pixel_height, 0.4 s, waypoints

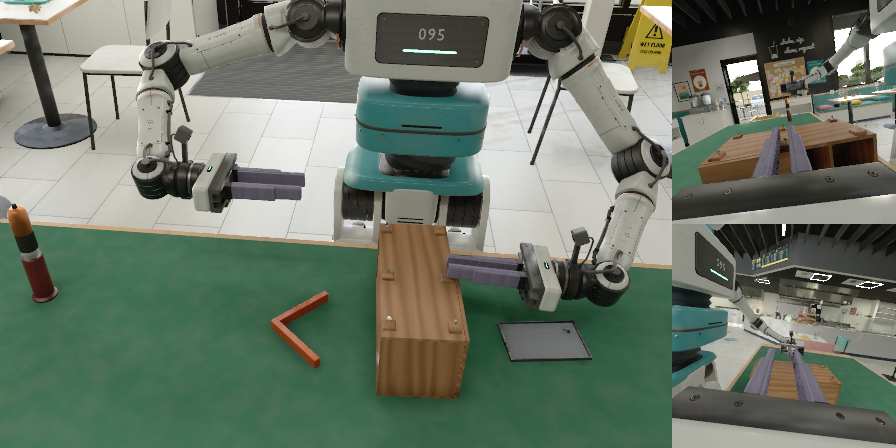R -62 546 900, 100 0 -10, -10 0 -100, 34. L 212 650 810, -99 -5 10, 10 2 99, 15. Base. Camera 813, 1 57 82, 100 -1 0

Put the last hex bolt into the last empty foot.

R295185267500500500500 L467253191516500486515 B500500500
